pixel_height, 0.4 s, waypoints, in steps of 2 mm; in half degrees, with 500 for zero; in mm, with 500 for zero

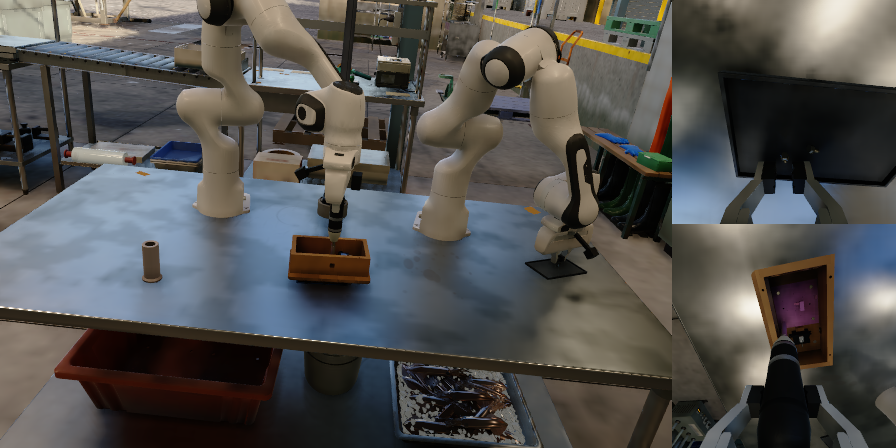R 45 485 1222, 0 100 0, 14 0 99, 34. L 721 681 1421, -1 100 4, -88 1 -47, 14. Camera 1460, 3 40 91, 100 -9 0

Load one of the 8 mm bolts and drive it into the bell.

R336204486500500500491 L558257390500500500501
